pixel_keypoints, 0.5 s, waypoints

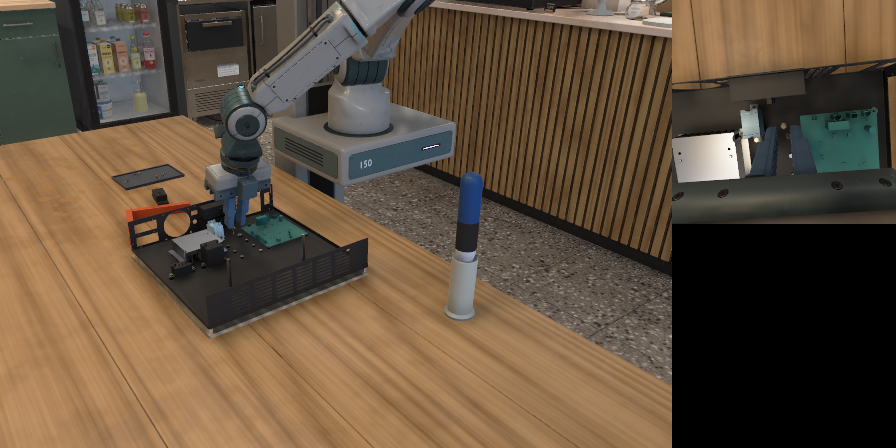R -192 -9 1151, -16 78 60, 80 -25 54, 13. Base. Camera 1304, 0 -90 -43

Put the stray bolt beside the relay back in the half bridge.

R403426507 B500500500
